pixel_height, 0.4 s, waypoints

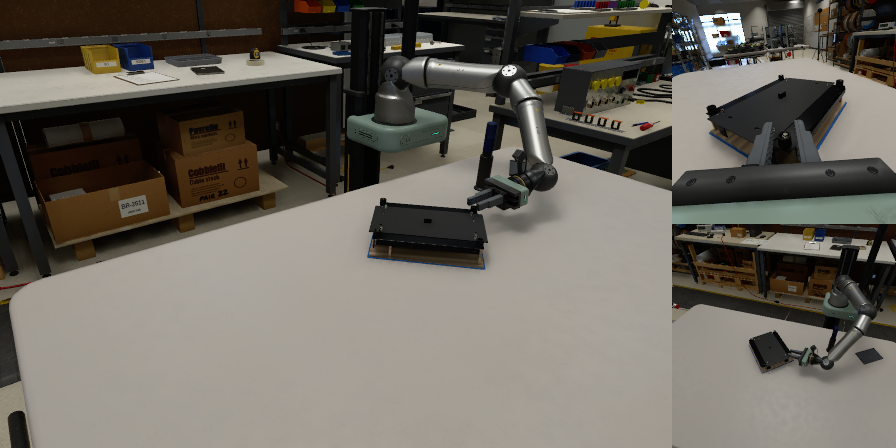R 363 504 1102, -89 15 -43, -44 1 90, 25. Base. Camera 576, 0 46 89, 100 -1 0

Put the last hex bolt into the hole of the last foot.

R485187093508508482500 B500500500
